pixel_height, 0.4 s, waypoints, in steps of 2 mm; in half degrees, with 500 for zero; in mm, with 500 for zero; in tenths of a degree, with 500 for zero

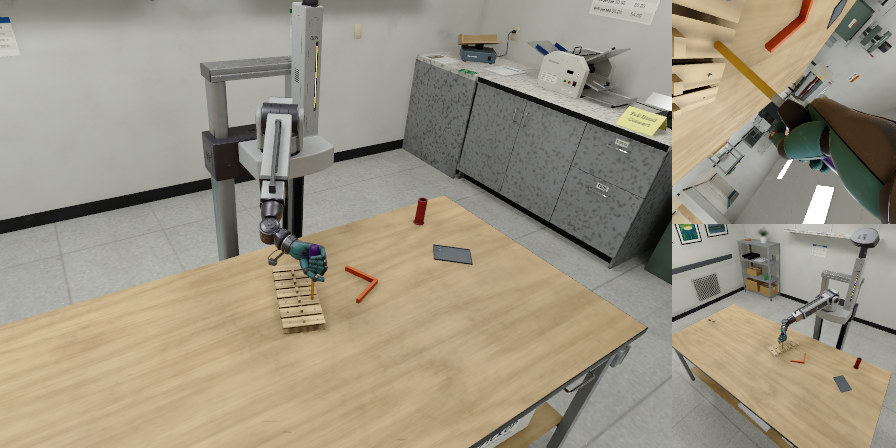R 10 886 1054, 35 11 -93, 91 21 36, 0, tips 35 65 101, 19 31 74, 5 29 74, -8 26 68, -20 28 66. Base. Camera 1815, 4 55 84, 100 -6 0

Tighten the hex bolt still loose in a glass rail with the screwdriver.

R319278462500500500500t499501500i501498494m500500500r500500496l503501486
